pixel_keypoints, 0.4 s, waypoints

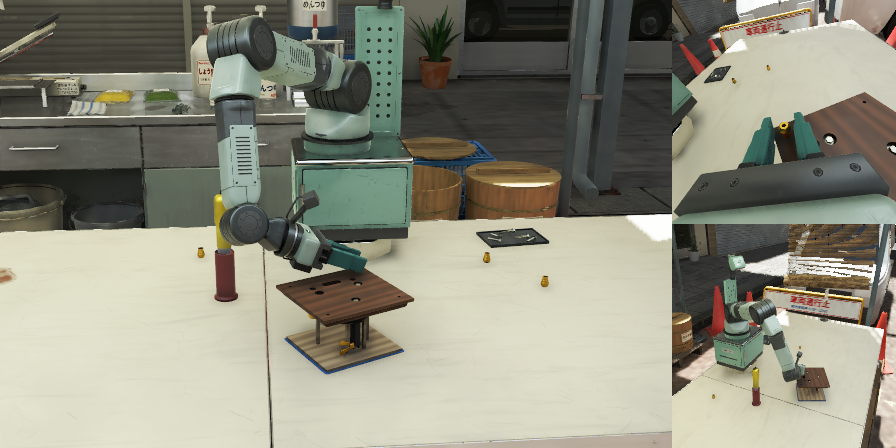R 36 67 1558, 89 29 36, 27 32 -91, 29. Camera 707, 1 -94 -33

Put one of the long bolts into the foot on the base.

R460519499514539500523554497
